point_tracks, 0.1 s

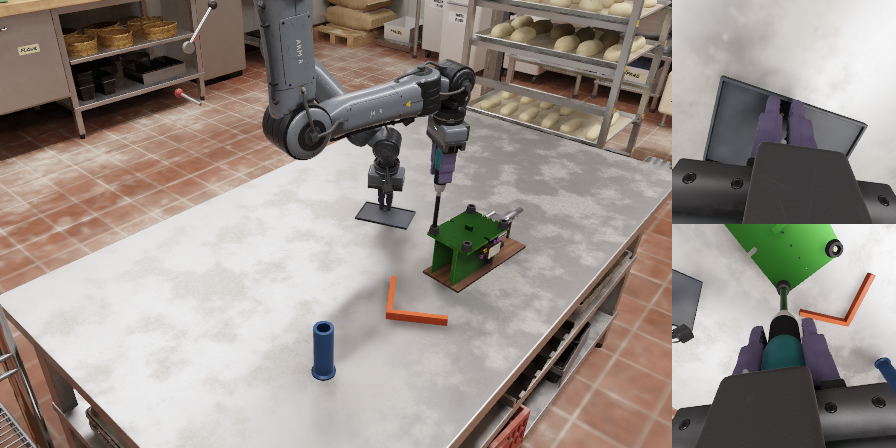R 230 -111 1289, -2 84 54, 26 52 -81, 34. L 140 -55 1666, 4 72 69, 98 12 -18, 10. Base. Camera 1616, 1 -85 -53
0: (446.7, 120.7, 1.225)
1: (435.3, 166.6, 1.311)
2: (445.3, 177.8, 1.267)
10: (385.5, 170.1, 1.583)
11: (389.8, 204.0, 1.663)
12: (379.3, 202.8, 1.668)
base: (0.000, 0.000, 0.000)

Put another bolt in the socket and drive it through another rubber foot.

0: (445.9, 122.5, 1.226)
1: (435.4, 169.3, 1.308)
2: (443.7, 178.5, 1.272)
10: (385.4, 170.2, 1.583)
11: (389.7, 204.1, 1.663)
12: (379.2, 202.9, 1.669)
